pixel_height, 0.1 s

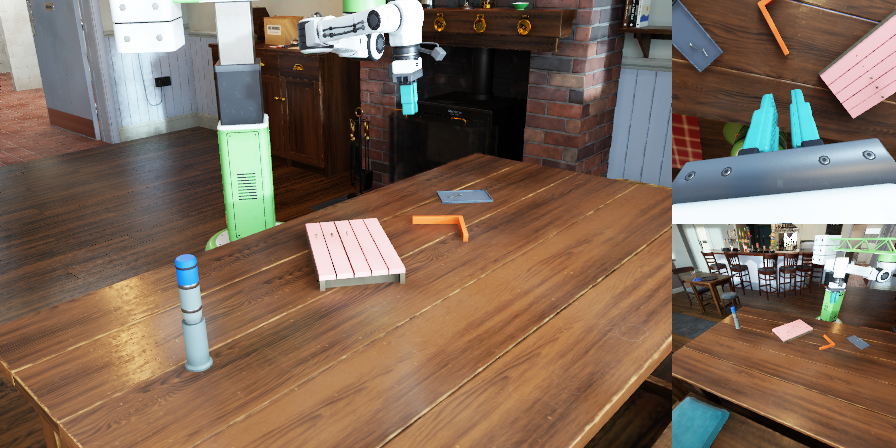R 177 319 1606, 7 100 -4, -40 -1 -92, 18. Base. Camera 625, -1 36 93, 100 3 0

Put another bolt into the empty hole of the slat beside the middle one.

R417105309495531491500 B500500500
